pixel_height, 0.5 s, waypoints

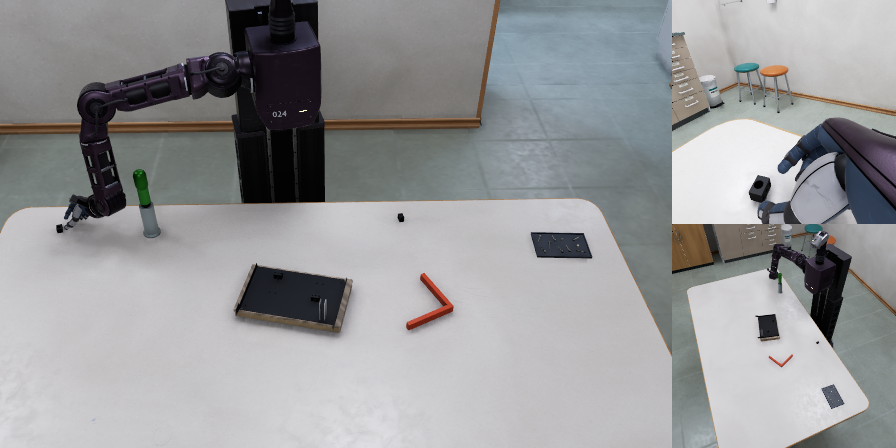R -735 1294 1472, -68 71 -21, -29 0 96, 18, tips 13 18 104, 13 60 105, 5 37 62, -8 34 55, -18 33 50. Base. Camera 1328, 0 66 75, 100 -1 0

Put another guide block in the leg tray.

R060225014501500499501t500501500i500500500m500500500r500500500l500500500 B500500500
